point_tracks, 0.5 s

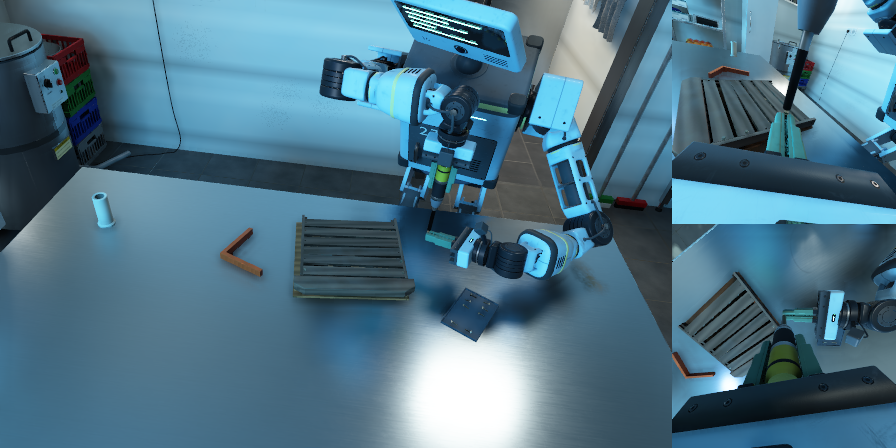R 253 -96 1206, -7 77 63, 93 28 -24, 32. L 250 32 1305, -84 -27 47, 54 -50 68, 2. Base. Camera 937, 7 -78 -63
0: (450.1, 140.0, 1.130)
1: (428.9, 180.7, 1.212)
2: (449.9, 186.3, 1.199)
10: (474.6, 248.8, 1.248)
11: (431.9, 233.2, 1.312)
12: (428.4, 237.5, 1.298)
base: (0.000, 0.000, 0.000)

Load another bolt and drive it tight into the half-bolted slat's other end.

0: (450.6, 141.4, 1.131)
1: (432.9, 182.8, 1.211)
2: (446.8, 186.6, 1.203)
10: (474.7, 248.4, 1.248)
11: (432.1, 232.8, 1.312)
12: (428.5, 237.3, 1.296)
